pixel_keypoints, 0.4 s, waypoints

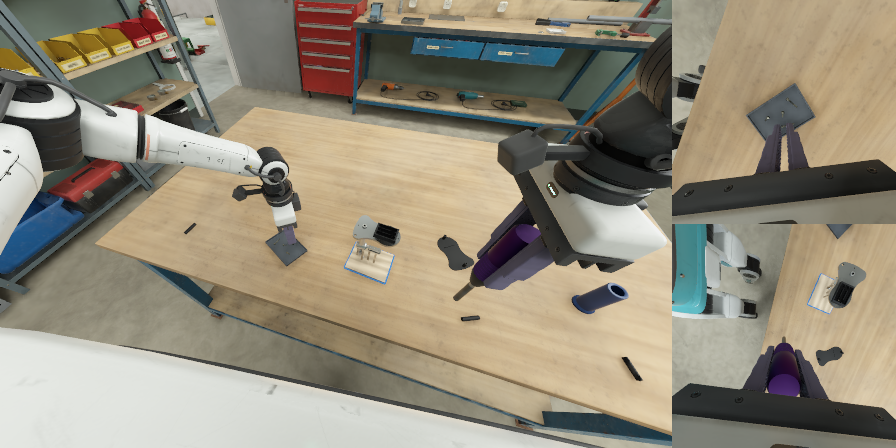R 233 64 333, 0 62 78, 18 -77 61, 37. L -134 40 666, 0 62 79, -32 -74 59, 10. Base. Head 10 51. Camera 583, 0 -62 -78

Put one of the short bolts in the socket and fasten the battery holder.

R717483494657572531653554463 L447485460455517471452534460 B500500500 E500500
